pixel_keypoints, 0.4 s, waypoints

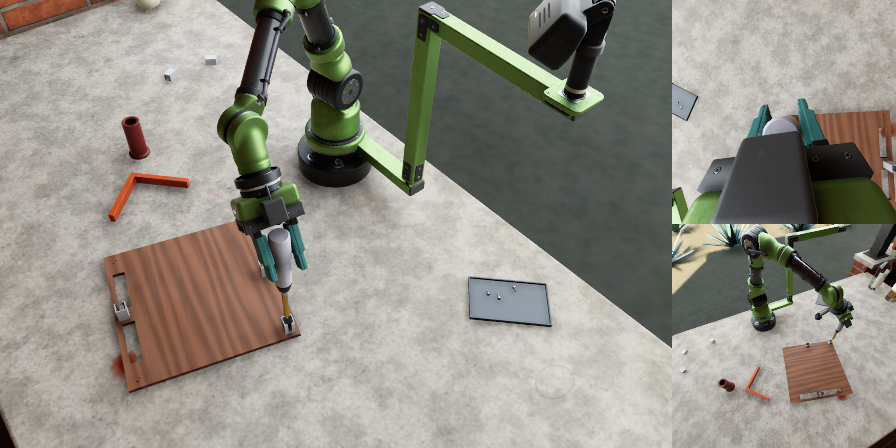R -77 66 968, 26 93 26, -89 34 -31, 39. Camera 970, 0 -68 -74

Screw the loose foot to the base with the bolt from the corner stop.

R427457506464557504436574507
